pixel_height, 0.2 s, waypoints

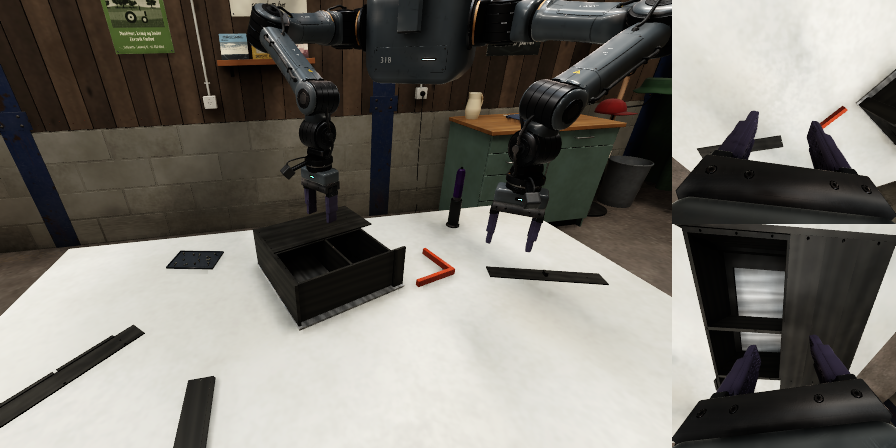R -47 375 785, 0 100 0, -70 0 72, 68. L 375 374 624, -1 100 0, -87 0 49, 68. Base. Camera 581, -1 46 89, 100 2 0

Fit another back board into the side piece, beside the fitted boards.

R320212206500500500500 L508239207 B507454557
